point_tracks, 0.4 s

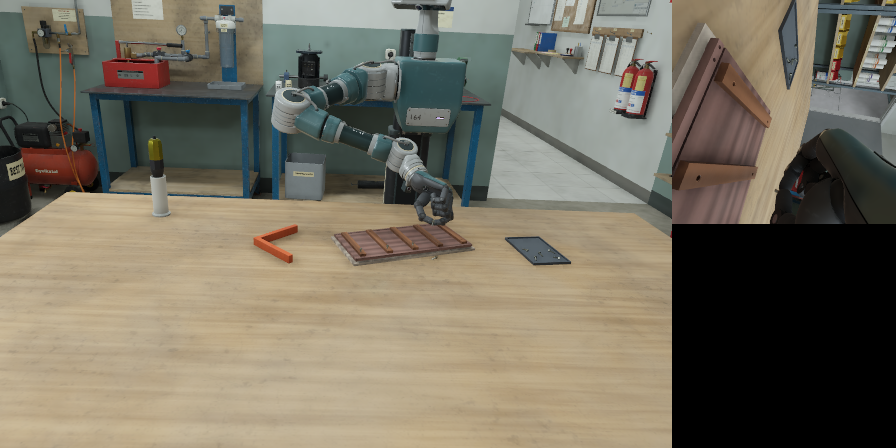R 235 2 1228, -21 83 -51, 97 12 -20, 0, tips 18 40 106, 19 53 108, 7 44 71, -10 41 63, -21 40 57. Base. Camera 527, 4 -92 -38
0: (437.4, 184.5, 1.290)
1: (428.0, 223.4, 1.230)
2: (436.3, 224.4, 1.226)
3: (0.018, 0.040, 0.106)
4: (0.019, 0.053, 0.108)
5: (0.007, 0.044, 0.071)
6: (-0.010, 0.041, 0.063)
7: (-0.021, 0.040, 0.057)
base: (0.000, 0.000, 0.000)

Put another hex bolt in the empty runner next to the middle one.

0: (442.2, 199.6, 1.295)
1: (433.8, 235.1, 1.222)
2: (442.2, 236.2, 1.218)
3: (0.018, 0.041, 0.105)
4: (0.019, 0.051, 0.107)
7: (-0.021, 0.040, 0.058)
